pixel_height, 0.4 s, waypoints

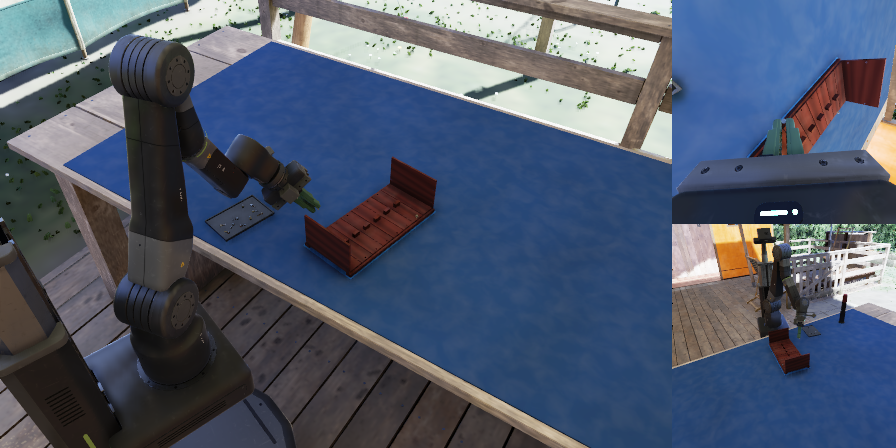R -70 898 1029, 62 78 13, 74 -63 25, 6. Base. Camera 958, -1 68 73, 100 2 0

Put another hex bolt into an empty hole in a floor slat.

R339205065531536515494 B500500500
